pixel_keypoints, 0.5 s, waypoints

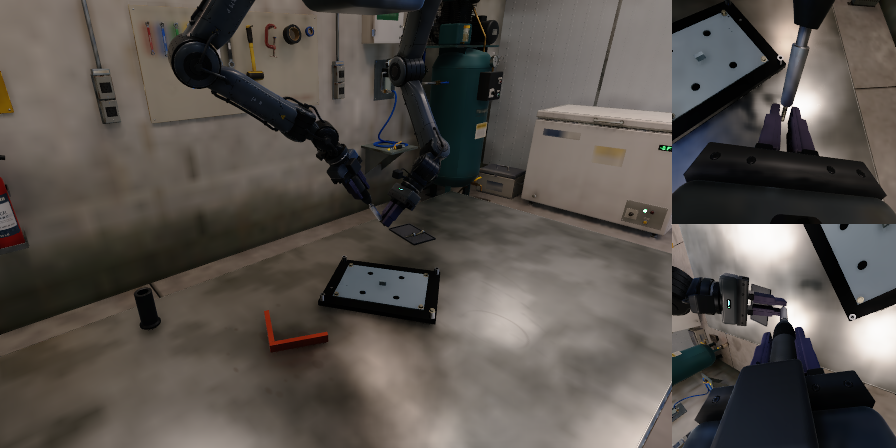R 73 -99 1164, 51 65 56, -51 75 -41, 32. L 156 -10 1246, -61 79 3, -43 -37 82, 14. Base. Camera 608, -1 -92 -40

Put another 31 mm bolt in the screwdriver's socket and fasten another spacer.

R502403497526441496518456499 L575446511549488518557495512
